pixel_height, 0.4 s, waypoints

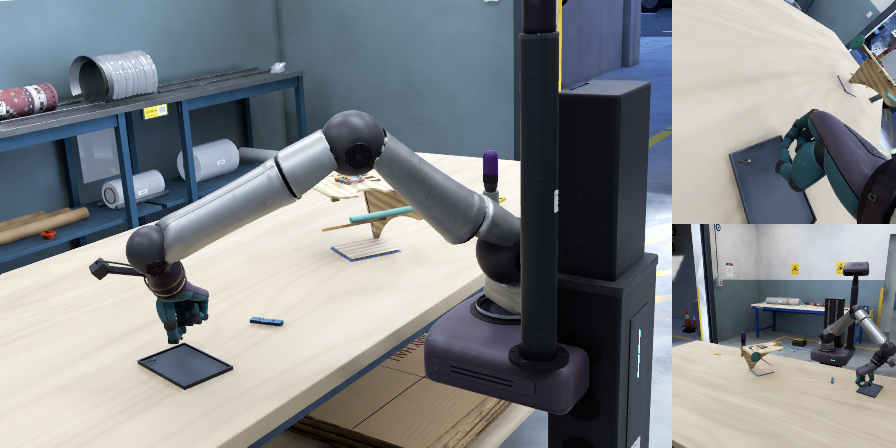R -310 599 1363, 1 100 0, 12 0 99, 0, tips 17 39 106, 19 52 108, 7 45 62, -10 43 56, -22 41 51. Base. Camera 622, -2 28 96, 100 6 0

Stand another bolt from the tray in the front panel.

R193312058499495495500t502516490i503485489m500500500r500500500l500500500 B500500500
